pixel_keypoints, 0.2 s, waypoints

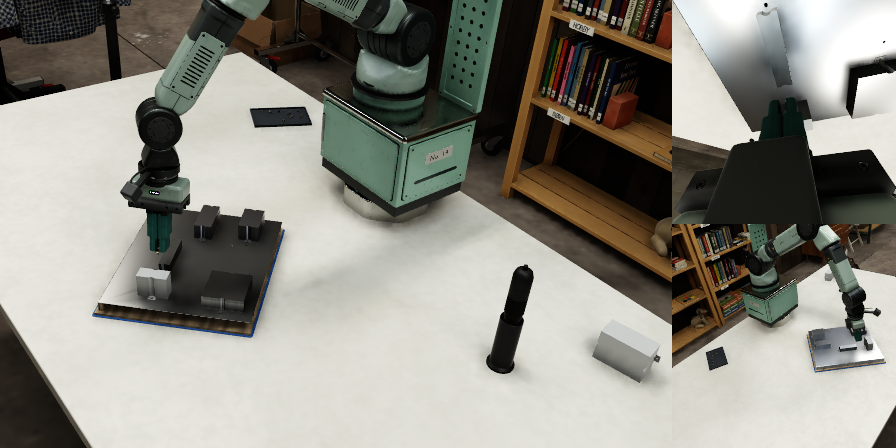R -313 33 1376, -9 90 43, 99 14 -9, 6. Camera 1687, 7 -82 -57

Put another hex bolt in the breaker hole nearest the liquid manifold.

R323457499317548497328551498
